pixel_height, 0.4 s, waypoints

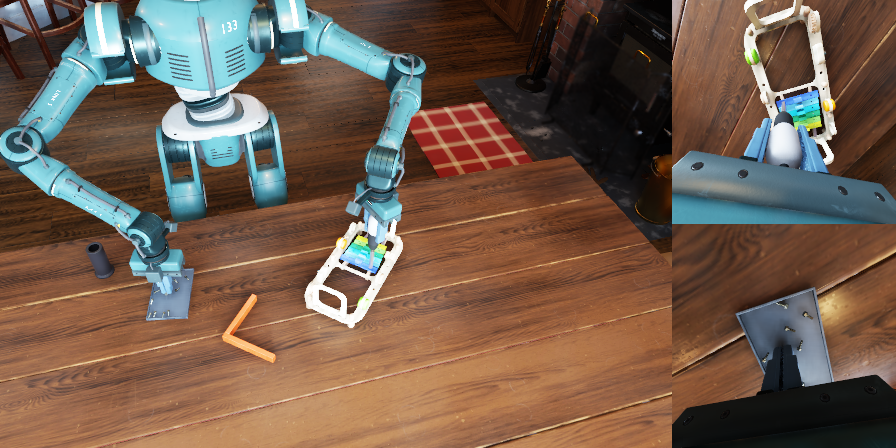R -390 1056 785, 0 100 0, 100 0 0, 2. L 111 907 845, -1 100 -1, -54 0 84, 34. Base. Camera 1074, 2 72 69, 100 -2 0

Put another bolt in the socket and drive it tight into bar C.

R165284027500500500499 L374230168500500500466 B500500500
